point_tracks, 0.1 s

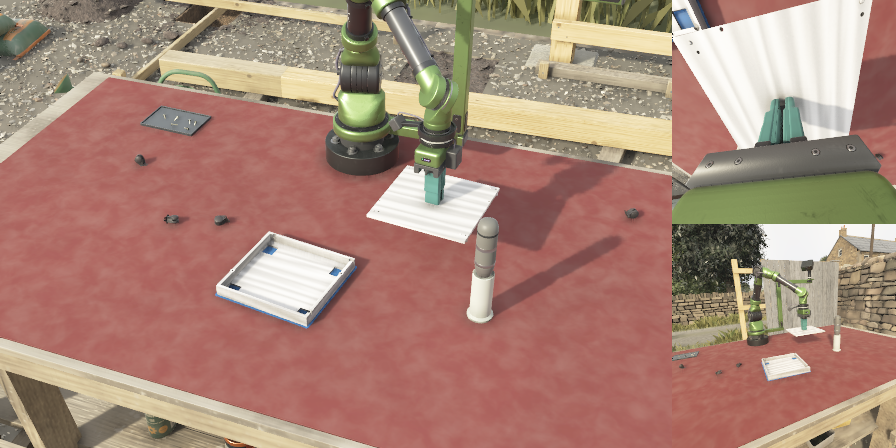R 189 -55 1714, 3 81 59, 46 -54 70, 7. Camera 1116, -2 -80 -60
0: (435.5, 140.5, 1.643)
1: (430.7, 197.9, 1.704)
2: (436.1, 190.7, 1.723)

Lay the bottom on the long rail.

0: (410.3, 141.1, 1.640)
1: (406.9, 197.6, 1.704)
2: (411.2, 192.2, 1.719)
